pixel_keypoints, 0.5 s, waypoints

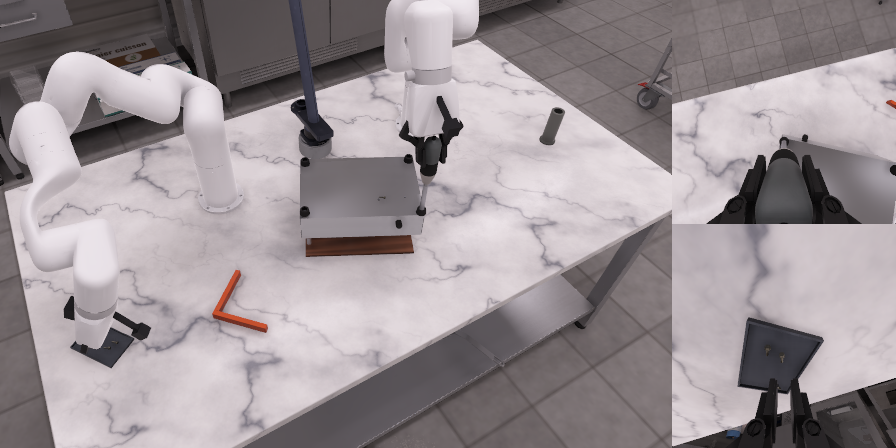R -513 240 1110, -35 59 73, -12 74 -66, 13. L 198 -148 1081, 9 87 49, -97 19 -17, 36. Camera 1049, 0 -66 -75

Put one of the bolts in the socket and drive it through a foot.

R261626500264656500257676500 L593311506583398507603393505
